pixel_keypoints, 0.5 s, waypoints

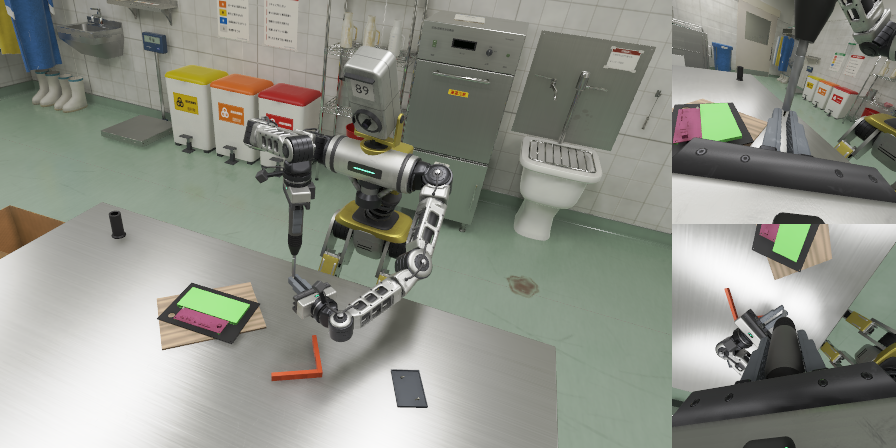R -107 -1 1188, -9 84 53, -28 -54 80, 38. L -115 157 1282, -61 -47 64, 79 -27 55, 9. Base. Camera 986, 9 -84 -53

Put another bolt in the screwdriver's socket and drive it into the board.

R460429495459498498456484492 L483620500463579502453586498 B500500500
